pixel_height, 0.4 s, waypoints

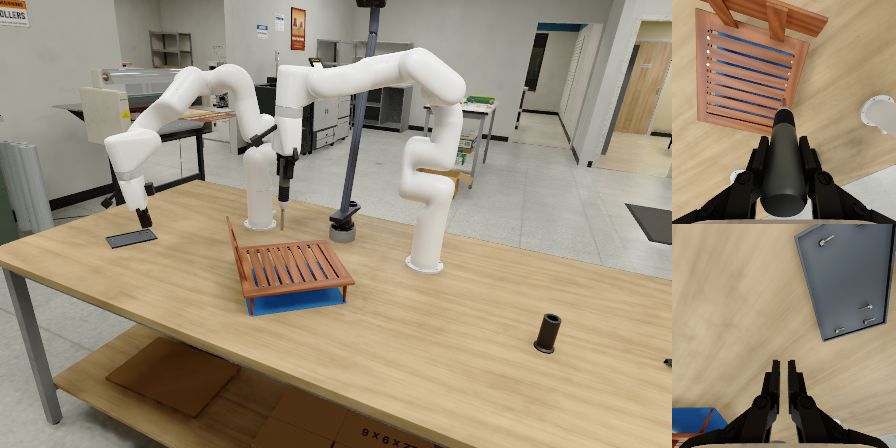R -603 544 1259, 17 98 5, -29 0 96, 8. L -131 318 1161, -6 100 -2, -54 -1 84, 31. Camera 646, 2 38 92, 100 -5 0

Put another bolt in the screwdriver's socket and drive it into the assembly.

R140217084500576485501 L283179296502495495469
